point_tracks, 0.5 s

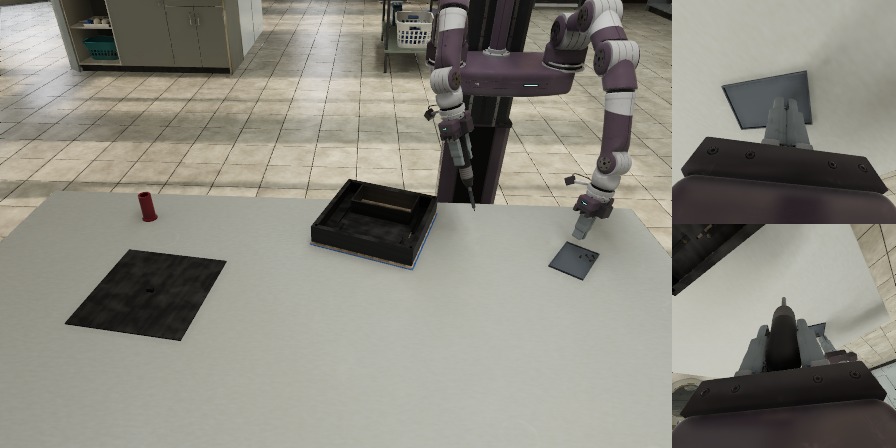R 359 -187 1371, 31 86 40, 64 -50 58, 35. L 702 28 1396, -15 85 51, 88 -12 46, 4. Base. Camera 877, 0 -83 -56
0: (452.7, 116.7, 1.324)
1: (457.1, 161.1, 1.355)
2: (466.6, 153.0, 1.387)
10: (596.4, 196.4, 1.335)
11: (581.4, 232.3, 1.402)
12: (576.0, 233.4, 1.391)
base: (0.000, 0.000, 0.000)

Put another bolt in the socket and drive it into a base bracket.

0: (424.7, 112.8, 1.335)
1: (424.0, 156.3, 1.379)
2: (436.7, 151.2, 1.394)
10: (595.6, 198.1, 1.345)
11: (597.3, 239.6, 1.372)
12: (588.4, 240.4, 1.368)
